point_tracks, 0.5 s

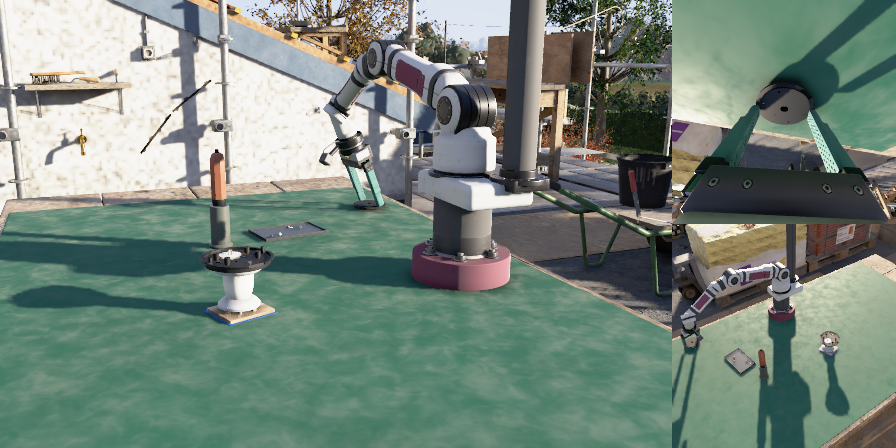R 86 -65 1777, 33 85 41, -51 -20 84, 72. Camera 391, -1 -97 -24
0: (353.8, 154.8, 1.728)
1: (379.2, 200.5, 1.739)
2: (359.3, 194.2, 1.815)

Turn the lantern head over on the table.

0: (349.8, 145.6, 1.702)
1: (383.9, 184.5, 1.724)
2: (358.3, 188.0, 1.778)
